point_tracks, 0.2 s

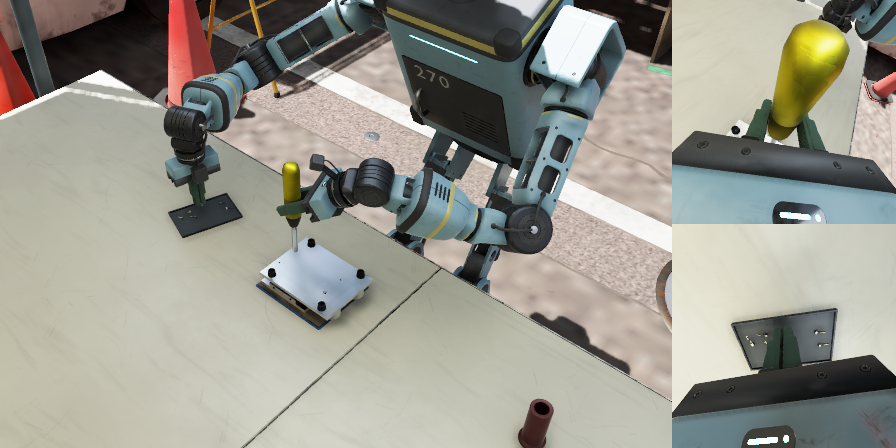R -320 -58 1719, 2 75 66, 83 -38 41, 2. L -96 -41 1492, -80 17 57, 36 -62 70, 35. Base. Camera 1136, 0 -74 -67
0: (190.4, 156.2, 1.640)
1: (193.7, 199.8, 1.715)
2: (202.2, 196.4, 1.724)
10: (335.0, 191.1, 1.423)
11: (292.8, 194.6, 1.511)
12: (281.7, 210.8, 1.472)
base: (0.000, 0.000, 0.000)

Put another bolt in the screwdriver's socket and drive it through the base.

0: (190.7, 150.4, 1.625)
1: (200.2, 197.2, 1.690)
2: (207.8, 193.5, 1.698)
10: (335.0, 188.7, 1.419)
11: (291.8, 193.8, 1.503)
12: (282.6, 207.1, 1.472)
